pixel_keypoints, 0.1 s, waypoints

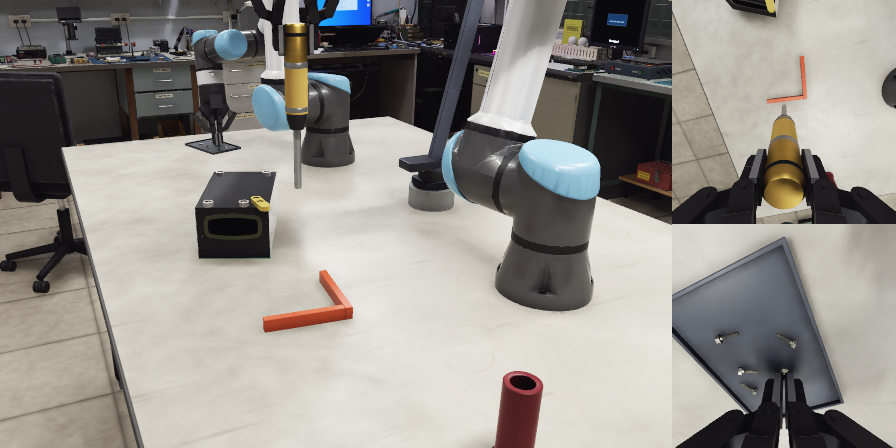R -342 -250 1845, 9 99 14, 93 -13 33, 2. L -51 -236 797, -1 93 37, 98 -7 19, 30. Camera 471, 1 -93 -36

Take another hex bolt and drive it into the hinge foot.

R377307500379371501384370499 L457101499467216496451215503
